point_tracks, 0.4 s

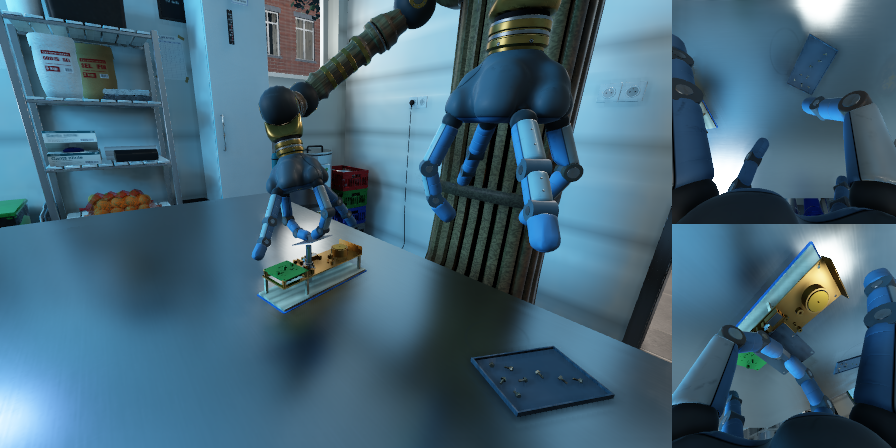R -51 31 662, 23 97 8, 69 -11 -72, 12, tips 0 -16 163, 132 0 168, 0 16 163, -132 0 169. L 196 -17 398, -1 95 31, 99 6 -15, 77, tips 0 48 178, 145 0 159, 0 -49 179, -146 0 158. Base. Camera 345, 1 -95 -32
0: (297.4, 182.8, 0.652)
1: (306.5, 238.2, 0.674)
2: (315.8, 237.2, 0.651)
3: (0.000, -0.016, 0.163)
4: (0.132, 0.000, 0.168)
5: (0.000, 0.016, 0.163)
6: (-0.132, 0.000, 0.169)
10: (504.1, 110.2, 0.360)
11: (527.9, 211.6, 0.391)
12: (447.7, 207.5, 0.405)
13: (0.000, 0.048, 0.178)
14: (0.145, 0.000, 0.159)
15: (0.000, -0.049, 0.179)
16: (-0.146, 0.000, 0.158)
base: (0.000, 0.000, 0.000)

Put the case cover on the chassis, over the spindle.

0: (297.8, 185.2, 0.652)
1: (308.6, 240.4, 0.669)
2: (314.5, 239.8, 0.655)
3: (0.000, -0.014, 0.161)
4: (0.131, 0.000, 0.169)
5: (0.000, 0.013, 0.161)
6: (-0.138, 0.000, 0.164)
10: (503.9, 110.2, 0.360)
11: (527.8, 211.4, 0.391)
12: (447.6, 207.4, 0.405)
14: (0.146, 0.000, 0.158)
16: (-0.146, 0.000, 0.157)
